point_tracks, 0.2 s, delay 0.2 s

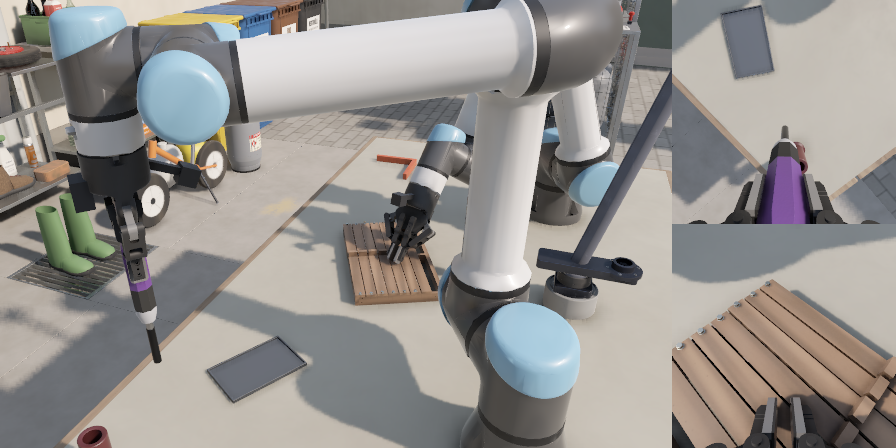R 136 60 1253, -40 91 -4, -74 -31 59, 10. L -256 43 720, 1 89 46, 45 41 -79, 27. Camera 1454, -2 -88 -47
0: (418.2, 200.4, 1.257)
1: (402.0, 252.2, 1.244)
2: (391.1, 247.7, 1.262)
10: (115.2, 168.9, 0.665)
11: (136.4, 265.4, 0.702)
12: (130.1, 248.5, 0.739)

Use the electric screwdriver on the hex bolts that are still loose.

0: (417.9, 204.2, 1.260)
1: (402.2, 256.2, 1.248)
2: (391.3, 251.6, 1.266)
10: (188.6, 154.3, 0.727)
11: (207.3, 240.6, 0.772)
12: (193.6, 231.0, 0.796)
